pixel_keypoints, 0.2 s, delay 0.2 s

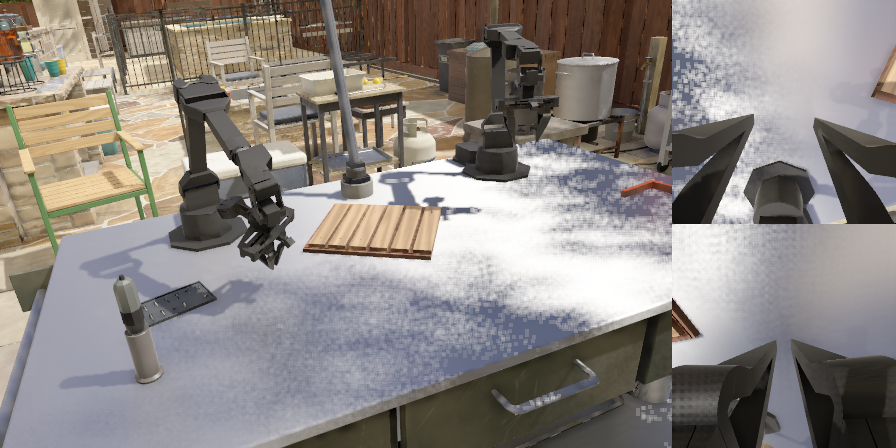R -138 83 1099, -1 74 67, -47 59 -66, 13. L 494 -225 1335, 7 94 33, -99 4 10, 54. Camera 574, -8 -91 -41

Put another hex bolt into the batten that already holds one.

R397521471402569480387582480 L689300500
